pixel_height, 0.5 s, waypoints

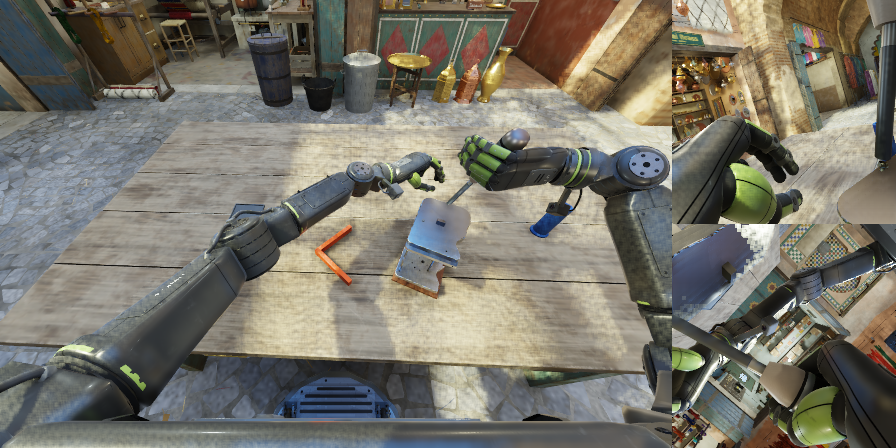R 248 264 396, -58 0 82, -81 15 -57, 0, tips 15 42 123, 21 49 124, 5 42 122, -12 47 122, -27 54 109. L 260 415 488, 75 66 6, -55 66 -51, 13, tips 15 -33 125, 24 -60 126, 6 -61 125, -10 -41 66, -21 -39 59. Base. Head 0 50. Camera 561, 0 77 64, 100 0 0

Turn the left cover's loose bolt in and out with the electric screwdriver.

R463152297500500500500t503524489i498477487m500498499l499500500 L433182146500500500499t500500500i500500500m500501501r500500500l500500499 B500500500
